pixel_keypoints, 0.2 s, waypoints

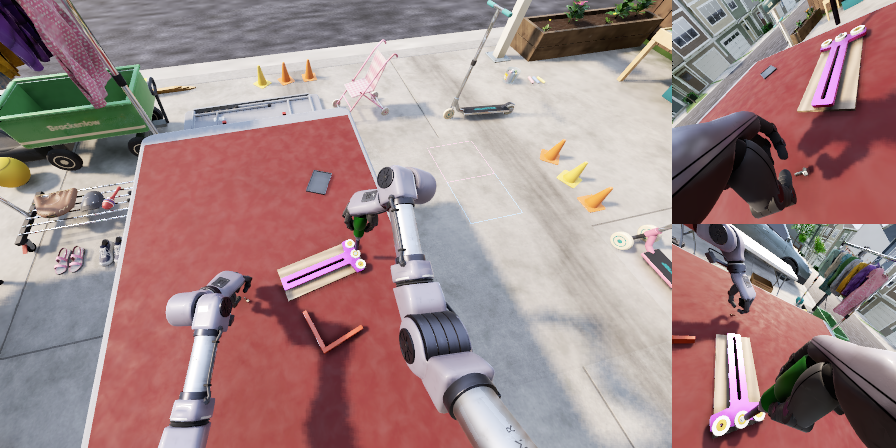R 65 8 783, -2 54 84, -96 -25 14, 24, tips 15 26 125, 22 64 126, 5 64 125, -12 43 55, -28 40 51. L -288 217 848, 0 53 85, -31 81 -50, 4, tips 16 -32 109, 22 -60 109, 5 -43 74, -11 -40 66, -27 -38 60. Base. Head 0 58. Camera 1627, 0 -53 -85

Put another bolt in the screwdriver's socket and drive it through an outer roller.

R526463499526504500518500498t503527491i499485495m500487494r500500501l500499501 L396588522406616517411601522t500500500i500500500m500500500r500500500l500500500 E501500
